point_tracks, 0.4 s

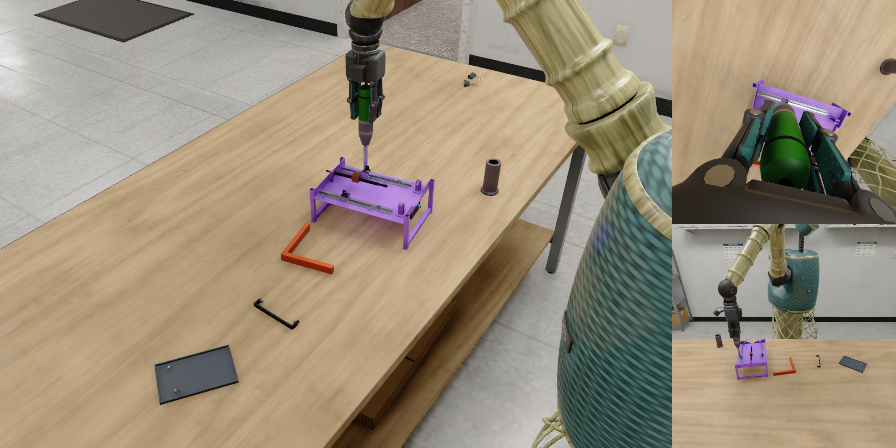R 72 -274 1490, 4 80 60, 89 25 -39, 35. Base. Camera 946, -3 -79 -61
0: (364.5, 62.1, 1.418)
1: (354.7, 107.5, 1.501)
2: (375.4, 111.5, 1.480)
base: (0.000, 0.000, 0.000)

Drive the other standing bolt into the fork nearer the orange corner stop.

0: (364.6, 63.8, 1.421)
1: (360.8, 110.3, 1.497)
2: (368.5, 111.9, 1.489)
